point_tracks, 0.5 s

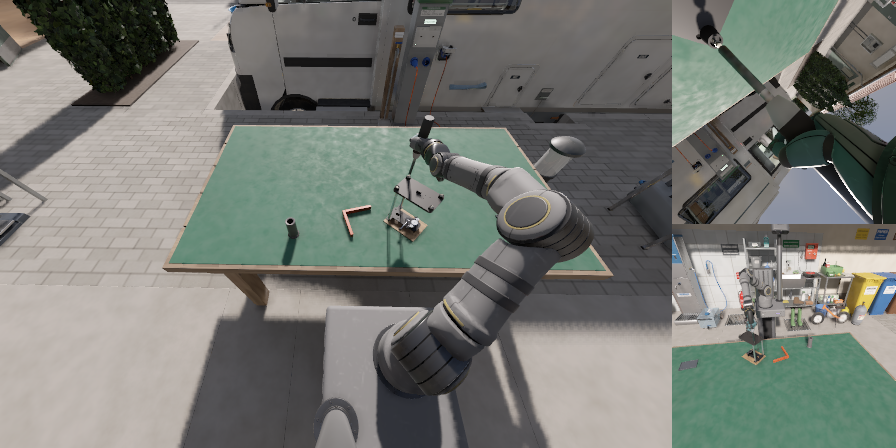R 305 -298 764, 54 -60 59, -84 -34 42, 0, tips 30 51 88, 16 29 62, 5 28 61. Base. Head 1 55. Camera 799, 0 -57 -82
0: (412.7, 150.3, 0.693)
1: (427.4, 136.3, 0.760)
2: (421.5, 135.2, 0.768)
3: (0.030, 0.051, 0.088)
4: (0.016, 0.029, 0.062)
5: (0.005, 0.028, 0.061)
base: (0.000, 0.000, 0.000)
head: (0.019, 0.958)

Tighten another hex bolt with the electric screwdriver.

0: (412.4, 151.3, 0.696)
1: (427.0, 137.4, 0.763)
2: (421.1, 136.4, 0.771)
3: (0.028, 0.062, 0.080)
4: (0.017, 0.039, 0.044)
5: (0.005, 0.037, 0.046)
